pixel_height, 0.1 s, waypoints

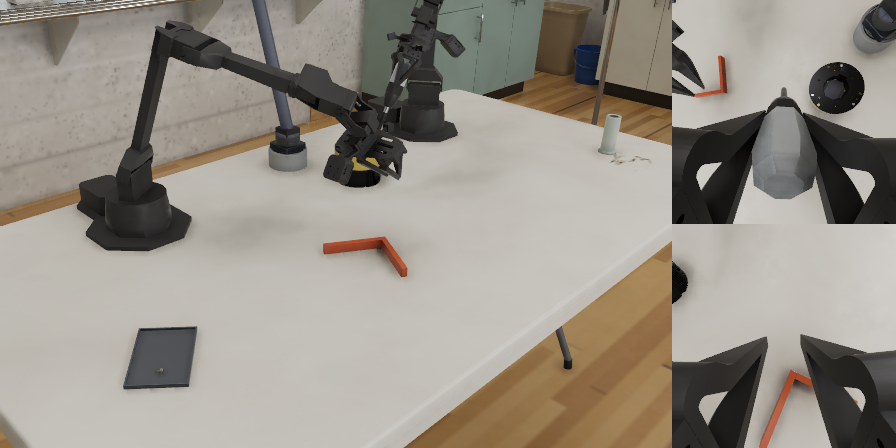R 120 558 1333, 47 81 35, 68 -8 -73, 30. L 146 438 1581, -35 90 -26, -12 23 96, 33. Camera 703, 1 45 89, 100 -2 0

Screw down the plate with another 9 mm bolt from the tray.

R387196135495504502500 L377071276512523479496
